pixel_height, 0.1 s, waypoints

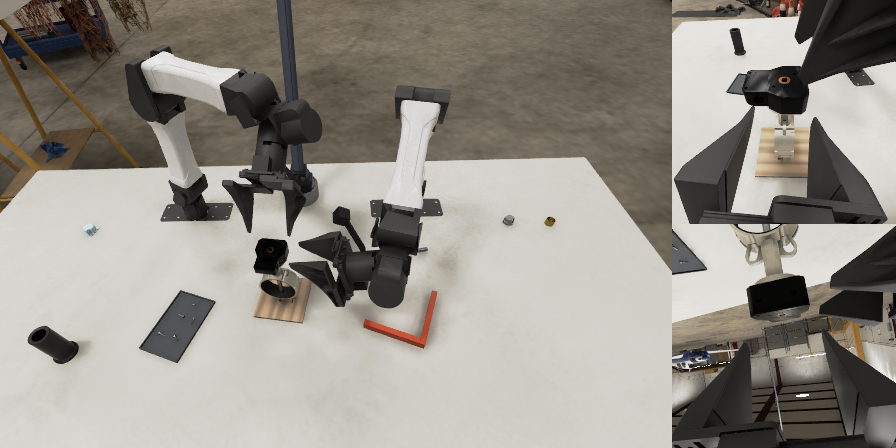R -143 496 432, -12 55 -82, 99 -1 -14, 75. L -88 536 400, -95 30 13, 20 20 96, 58. Camera 717, -3 75 66, 100 3 0

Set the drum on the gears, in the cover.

R268227221499500500500 L299254180500500500493
